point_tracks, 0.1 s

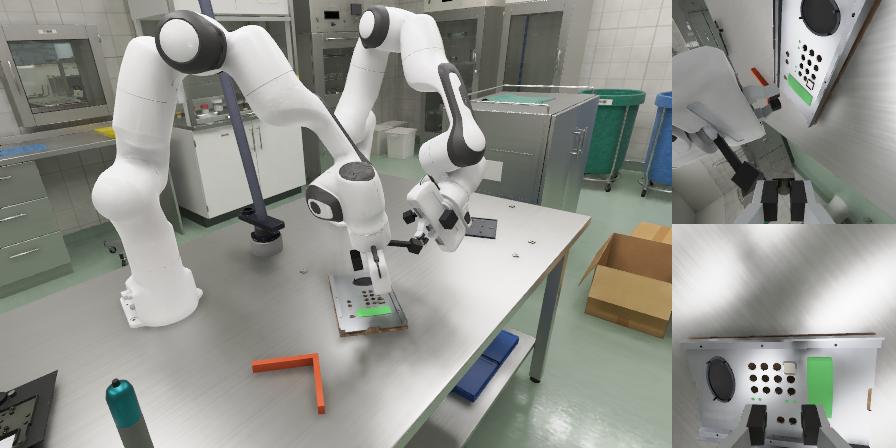R 100 123 936, 21 81 55, 8 55 -83, 25. L 211 33 974, -58 72 -37, 58 69 44, 9. Camera 585, -5 -91 -41
0: (369.3, 235.0, 0.870)
1: (376.2, 269.4, 0.954)
2: (379.4, 282.1, 0.917)
10: (445.2, 201.7, 1.018)
11: (424.5, 240.5, 0.980)
12: (418.8, 232.5, 0.967)

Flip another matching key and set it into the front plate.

0: (359.2, 237.9, 0.843)
1: (374.8, 262.8, 0.940)
2: (377.5, 278.1, 0.907)
10: (430.9, 208.2, 1.014)
11: (406.0, 237.9, 0.953)
12: (402.4, 230.9, 0.948)
